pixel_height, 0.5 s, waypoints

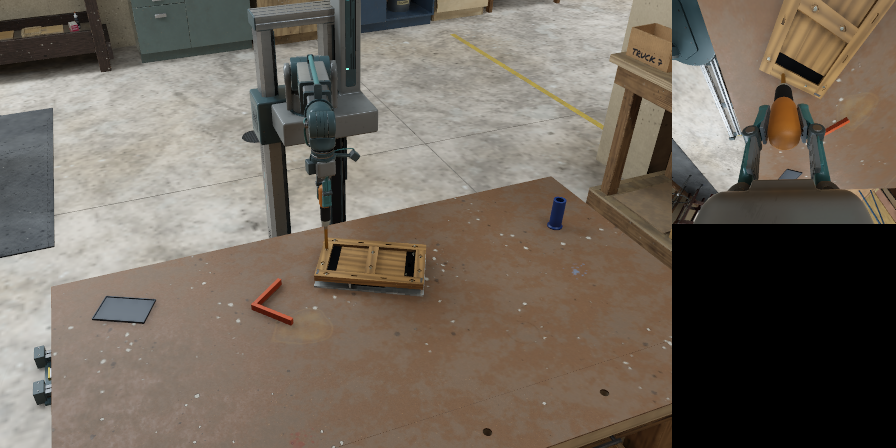R -52 984 1572, 0 100 -1, 34 -1 -94, 34. Base. Camera 1209, -1 56 83, 100 2 0

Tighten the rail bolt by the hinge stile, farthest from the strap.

R323200216500500500466 B500500500
